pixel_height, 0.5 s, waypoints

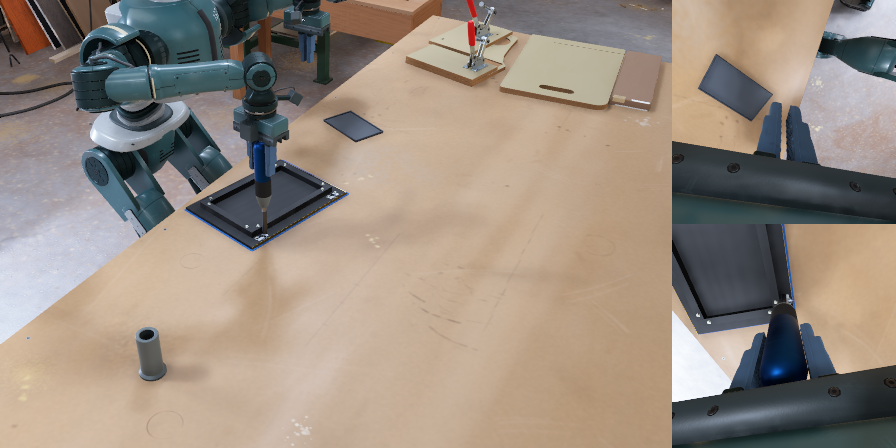R -137 810 1355, -1 100 -1, 78 0 -62, 35. L -59 780 1854, 1 100 0, -88 1 48, 7. Base. Camera 991, 1 58 82, 100 -2 0

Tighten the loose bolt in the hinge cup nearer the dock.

R261167176500500500465 L306056211500500500501 B500500500
